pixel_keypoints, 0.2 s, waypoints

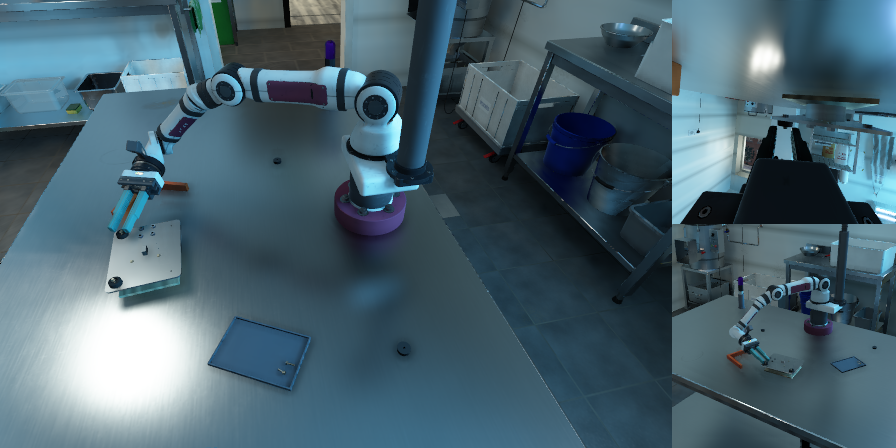R -454 4 773, -9 84 -54, 100 7 -5, 20. Camera 588, 0 -73 -68

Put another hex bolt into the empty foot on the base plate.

R307434499274498499296501499
